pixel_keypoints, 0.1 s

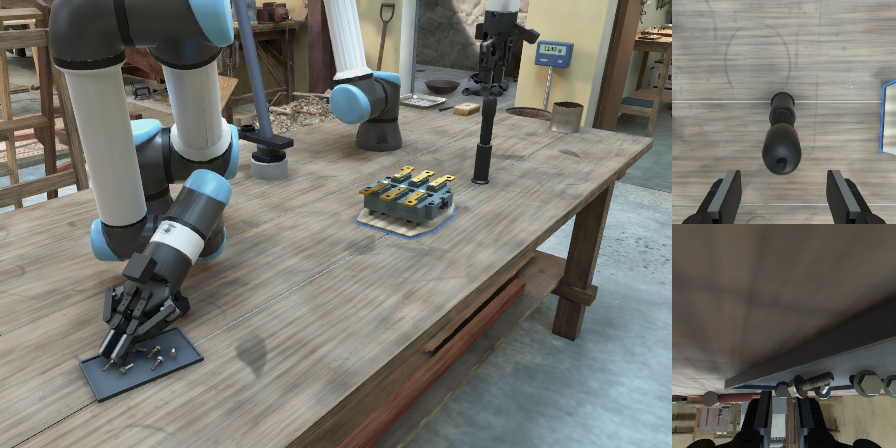R -309 170 792, -36 82 -45, 90 18 -39, 16. L 387 -365 1365, -1 91 42, -65 31 -69, 56. Camera 520, 1 -91 -42

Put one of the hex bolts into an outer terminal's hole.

R325570501274672500292682500 L662201500
